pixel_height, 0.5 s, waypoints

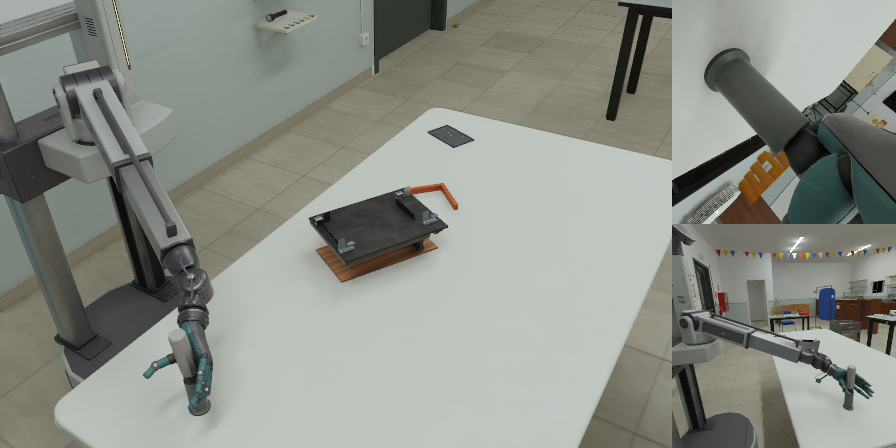R -372 993 875, -56 17 -81, 80 35 -48, 93, tips 15 -10 122, 21 103 119, 4 105 123, -12 106 119, -28 102 98. Base. Camera 1103, -3 57 82, 100 4 0

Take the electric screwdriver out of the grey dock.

R171389110500500500454t511534501i499450491m501463493r501472502l500488505 B500500500
